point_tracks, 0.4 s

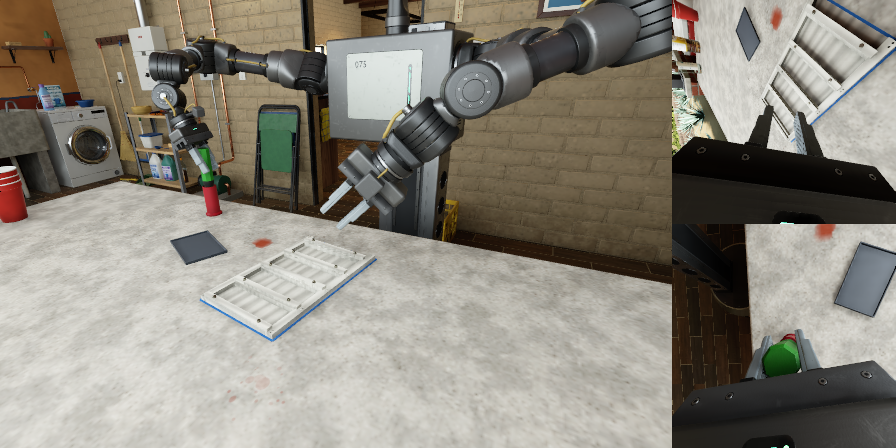R -362 -163 1019, 45 87 21, -35 39 -85, 31. L -1 -17 631, -66 60 46, 71 70 10, 30. Base. Camera 388, -3 -92 -40
0: (186.0, 127.3, 0.993)
1: (214.2, 164.0, 1.040)
2: (202.6, 168.4, 0.997)
10: (383.3, 168.3, 0.576)
11: (344.4, 223.3, 0.634)
12: (324.5, 203.5, 0.629)
base: (0.000, 0.000, 0.000)

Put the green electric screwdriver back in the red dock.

0: (186.0, 127.8, 0.993)
1: (217.4, 163.2, 1.051)
2: (199.5, 170.1, 0.984)
10: (383.4, 168.4, 0.576)
11: (344.5, 223.5, 0.633)
12: (324.5, 203.7, 0.628)
base: (0.000, 0.000, 0.001)
